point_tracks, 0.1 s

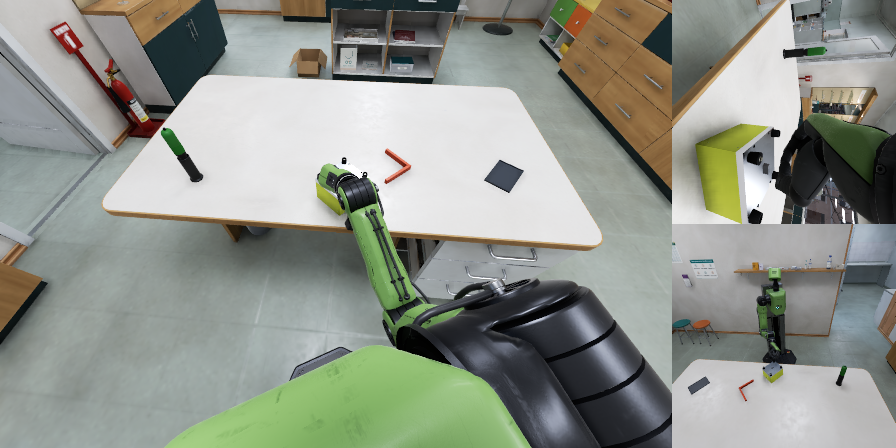R 16 -133 728, 35 -24 91, -90 -37 24, 0, tips 17 40 106, 20 51 108, 6 44 70, -10 41 62. Base. Head -22 56. Camera 1435, 0 -56 -83
0: (324.7, 182.3, 0.619)
1: (343.2, 179.7, 0.726)
2: (337.2, 177.6, 0.731)
3: (0.017, 0.040, 0.106)
4: (0.020, 0.051, 0.108)
5: (0.006, 0.044, 0.070)
6: (-0.010, 0.041, 0.062)
base: (0.000, 0.000, 0.000)
head: (-0.385, 0.977)

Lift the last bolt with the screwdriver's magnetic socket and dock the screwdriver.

0: (324.1, 175.7, 0.612)
1: (342.9, 180.0, 0.721)
2: (337.0, 177.5, 0.726)
3: (0.018, 0.041, 0.105)
4: (0.019, 0.050, 0.107)
6: (-0.010, 0.040, 0.062)
head: (-0.385, 0.975)
